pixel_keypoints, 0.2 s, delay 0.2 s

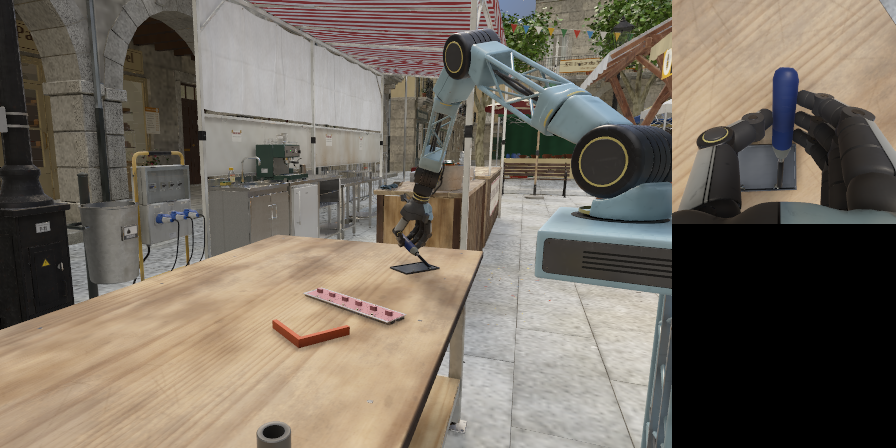R 269 64 1688, -17 85 50, 90 -7 43, 25, tips 0 -26 175, 30 23 178, 0 23 178, -30 23 177. Base. Camera 1177, 0 -99 -16

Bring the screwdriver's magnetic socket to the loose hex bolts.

R579484497568526499574525495t500524490i500486495m500488496r500485494 B500500500
